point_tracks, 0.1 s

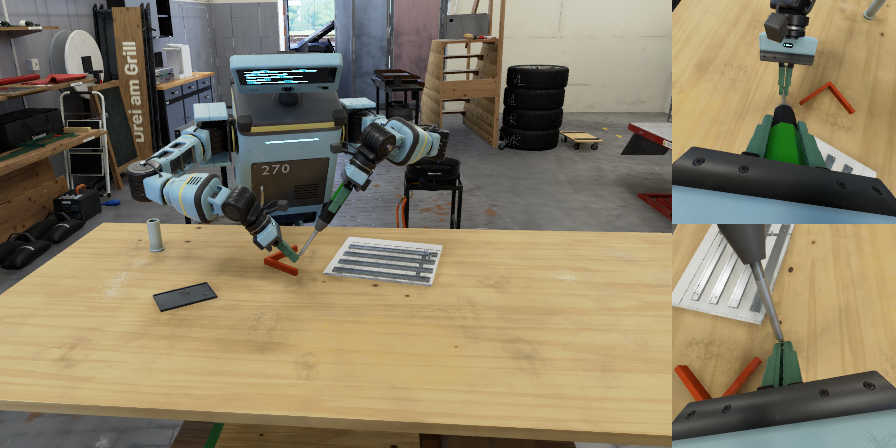R -114 88 1466, 64 67 36, 16 35 -92, 2. L -7 -48 1436, -56 81 20, -5 -27 96, 33. Base. Camera 681, -2 -94 -35
0: (261.8, 225.9, 1.422)
1: (292.3, 254.1, 1.476)
2: (293.0, 257.4, 1.456)
10: (358.0, 167.2, 1.411)
11: (331.9, 202.4, 1.461)
12: (332.8, 207.2, 1.410)
base: (0.000, 0.000, 0.000)

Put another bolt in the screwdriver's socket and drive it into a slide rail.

0: (261.9, 225.8, 1.422)
1: (292.4, 254.1, 1.475)
2: (293.1, 257.1, 1.457)
10: (357.2, 168.4, 1.413)
11: (331.5, 205.0, 1.447)
12: (331.6, 206.6, 1.427)
